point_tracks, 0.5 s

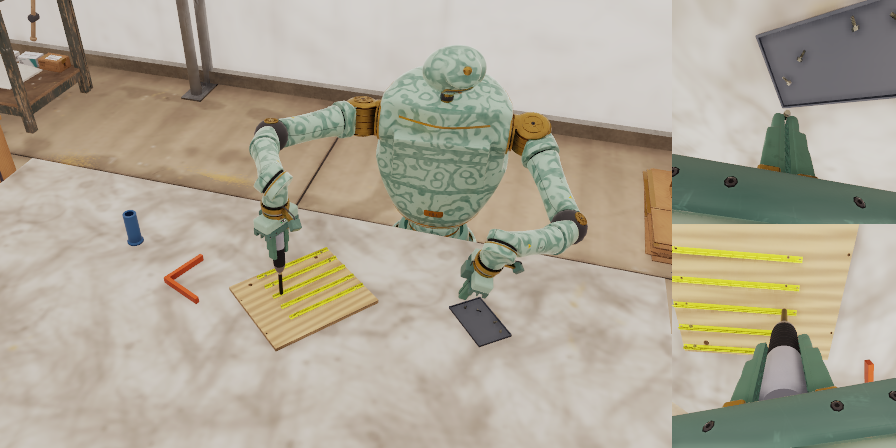R -144 66 1659, 0 79 62, -64 48 -60, 30. L 326 177 1677, -27 60 75, -14 75 -65, 2. Base. Camera 1240, 0 -79 -61
0: (274.8, 211.3, 1.585)
1: (284.5, 244.4, 1.674)
2: (270.6, 254.5, 1.643)
10: (483.8, 266.6, 1.587)
11: (462.9, 295.9, 1.670)
12: (463.0, 288.9, 1.684)
base: (0.000, 0.000, 0.000)

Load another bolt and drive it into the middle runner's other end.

0: (274.6, 213.0, 1.588)
1: (283.0, 246.9, 1.674)
2: (271.9, 255.0, 1.649)
10: (450.6, 265.9, 1.601)
11: (429.8, 289.8, 1.693)
12: (424.8, 283.8, 1.697)
